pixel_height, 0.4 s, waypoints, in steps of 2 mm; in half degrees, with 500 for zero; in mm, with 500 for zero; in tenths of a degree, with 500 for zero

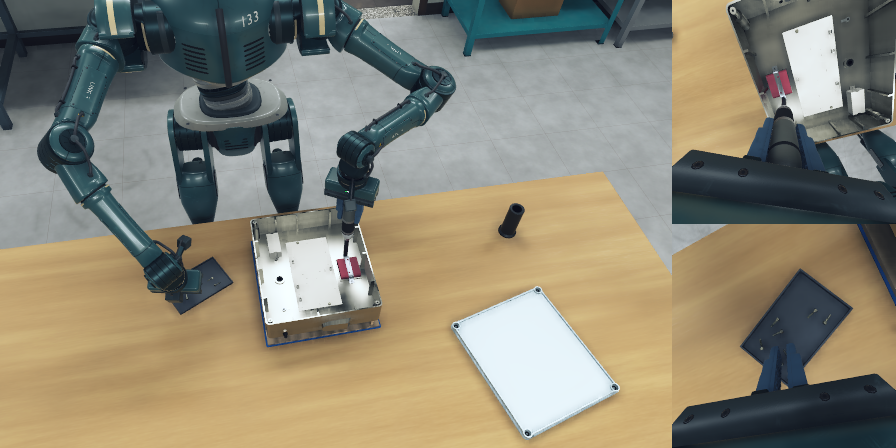R -311 1185 718, 0 93 36, 100 0 0, 9. L 74 1017 824, 0 100 -1, -95 0 31, 30. Base. Camera 1978, 3 79 62, 100 -4 0

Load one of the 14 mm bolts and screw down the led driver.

R185292389500498500501 L349196513500500500470 B500500500
